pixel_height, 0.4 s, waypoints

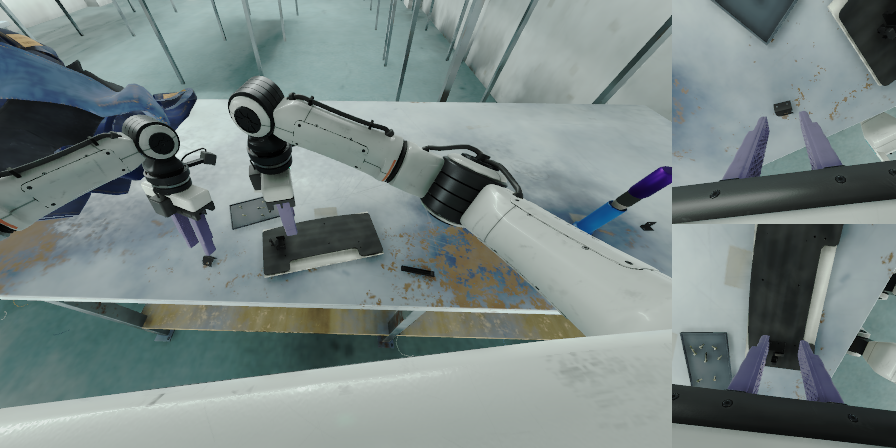R -106 413 309, 0 100 0, 22 -1 -98, 41. L -327 469 278, -8 97 -23, 92 -2 -40, 44. Base. Head -6 54. Camera 532, 0 81 59, 100 0 0

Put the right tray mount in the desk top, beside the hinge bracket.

R289220118500500500500 L202246054499488502500 B500500500
